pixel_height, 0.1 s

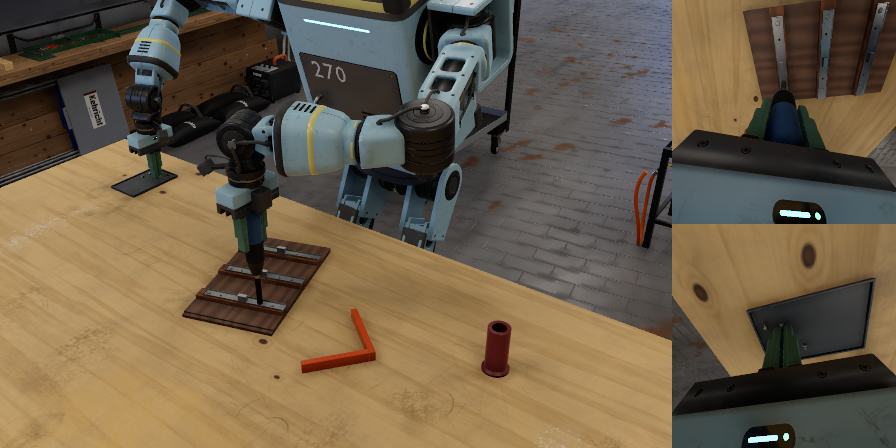R -506 818 1729, 0 100 0, -64 0 -77, 2. L -174 674 1124, 0 100 0, 63 0 78, 35. Base. Camera 836, -2 50 87, 100 3 0

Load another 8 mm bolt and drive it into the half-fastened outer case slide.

R155168029500500500498 L252241158500500500465
